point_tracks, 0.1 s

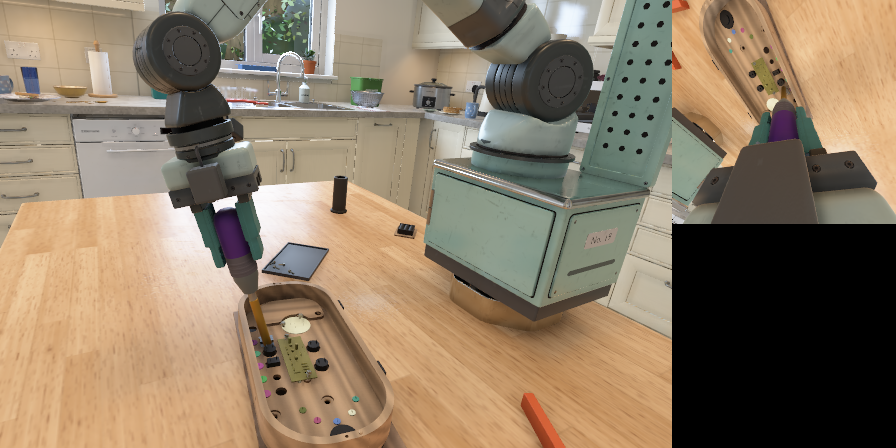R -119 32 497, 20 91 36, -98 21 0, 34. Camera 370, 7 -94 -35
0: (206.7, 153.7, 0.454)
1: (259.0, 244.8, 0.497)
2: (215.4, 254.2, 0.497)

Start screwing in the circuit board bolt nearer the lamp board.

0: (179.9, 159.1, 0.454)
1: (231.1, 249.1, 0.497)
2: (215.7, 254.2, 0.497)
